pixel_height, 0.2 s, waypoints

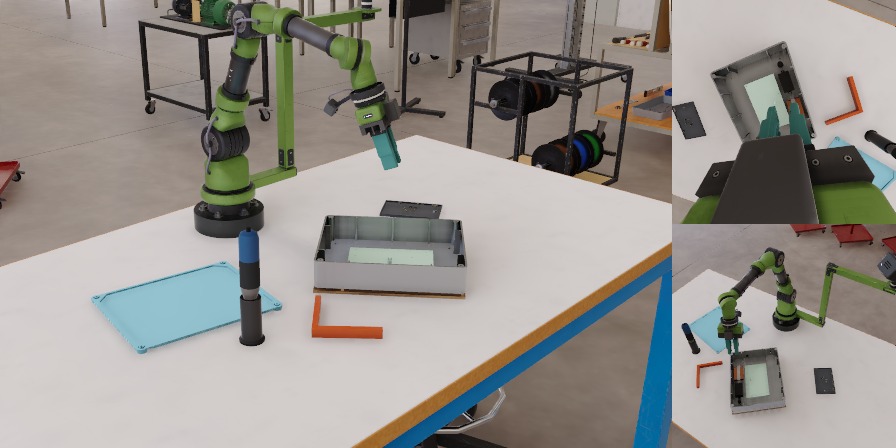R 110 528 1572, 34 94 -8, -26 1 -97, 18. Camera 803, 0 39 92, 100 0 0

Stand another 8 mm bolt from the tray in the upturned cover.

R403152274498504495500
